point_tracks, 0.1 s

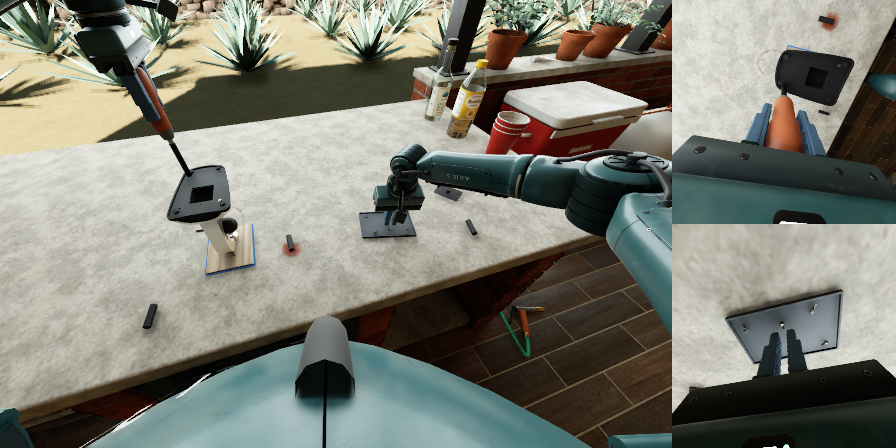R 149 -10 693, -1 55 84, -100 3 -3, 10. L -327 -207 454, 1 68 74, 26 71 -65, 34. Base. Camera 529, 0 -68 -73
0: (399.1, 190.2, 0.593)
1: (394.9, 219.0, 0.694)
2: (384.1, 219.3, 0.693)
10: (106.8, 22.7, 0.365)
11: (148.9, 113.6, 0.436)
12: (155.2, 101.1, 0.471)
base: (0.000, 0.000, 0.000)

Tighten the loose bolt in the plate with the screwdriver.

0: (398.9, 190.2, 0.593)
1: (394.8, 219.0, 0.694)
2: (384.0, 219.3, 0.693)
10: (108.7, 26.8, 0.369)
11: (152.0, 112.2, 0.451)
12: (154.4, 107.6, 0.464)
